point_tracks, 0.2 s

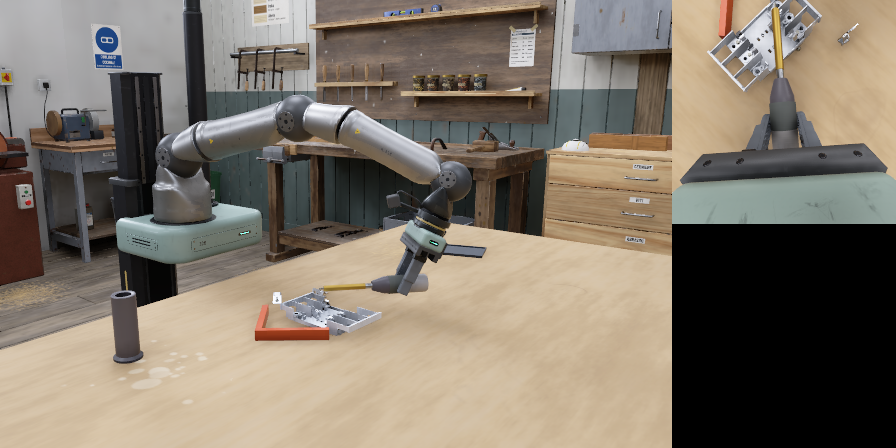R 128 119 1172, -42 90 13, -16 -22 96, 36. Base. Camera 430, 0 -98 -22
0: (426.7, 228.8, 1.156)
1: (404.0, 288.2, 1.145)
2: (396.3, 279.2, 1.199)
base: (0.000, 0.000, 0.000)

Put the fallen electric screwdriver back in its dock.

0: (423.5, 223.4, 1.157)
1: (398.1, 279.8, 1.163)
2: (395.5, 276.6, 1.183)
